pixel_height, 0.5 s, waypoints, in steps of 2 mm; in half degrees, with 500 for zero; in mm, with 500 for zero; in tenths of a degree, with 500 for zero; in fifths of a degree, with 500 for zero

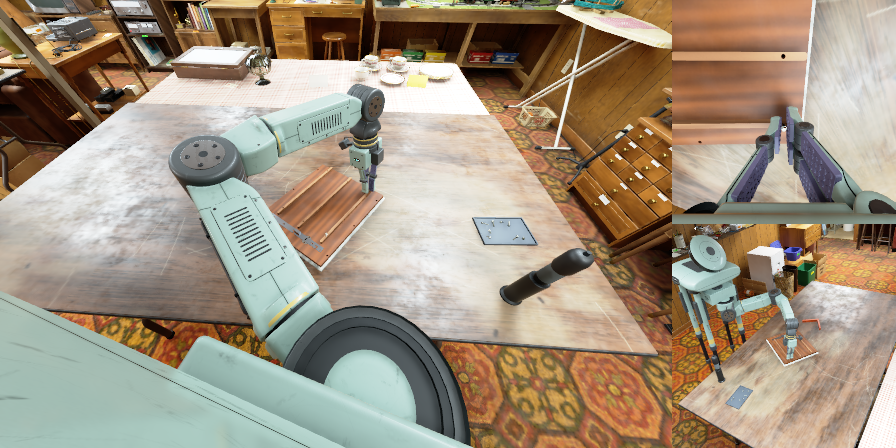R 96 489 509, 12 99 -7, 61 -2 79, 6. Base. Head 19 53. Camera 1297, 0 80 60, 100 0 0

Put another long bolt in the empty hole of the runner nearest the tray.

R366186403501500500515 B500500500
